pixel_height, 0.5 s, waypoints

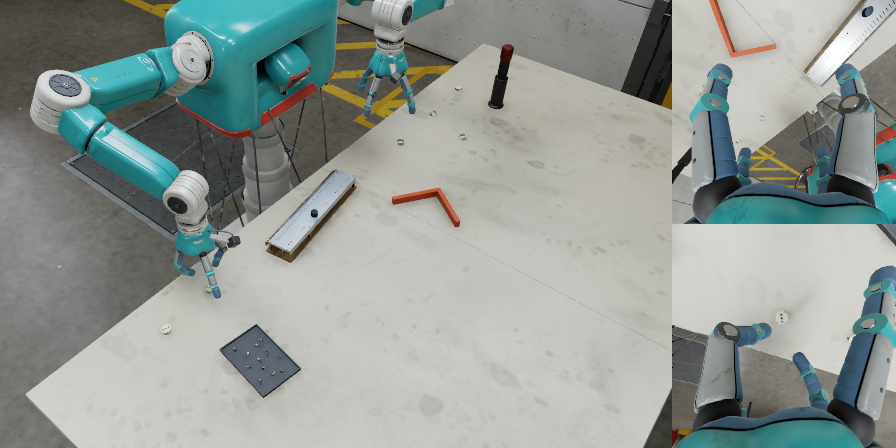R -285 1012 899, 0 100 0, -88 0 -47, 38, tips 0 -27 122, 95 0 110, 0 24 121, -95 0 110. L 120 811 1251, 0 100 0, -63 0 -78, 126, tips 0 73 123, 73 0 123, 0 -73 123, -73 0 123. Base. Camera 1091, 0 70 71, 100 0 0

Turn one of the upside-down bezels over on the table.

R156307054500490500499t500502501i502500499m500501502r498500498 L385097279
